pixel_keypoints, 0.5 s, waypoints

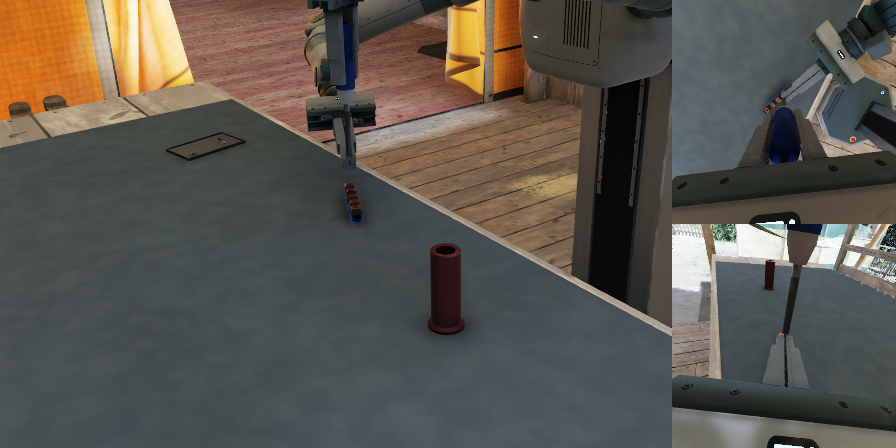R 23 -113 1411, 10 70 -70, -99 9 -5, 1. L 14 -250 1332, 6 90 43, 49 -40 77, 33. Base. Camera 573, -6 -90 -42

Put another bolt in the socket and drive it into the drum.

R505342500525402501500405500 L504165500513270497501280502 B500500500
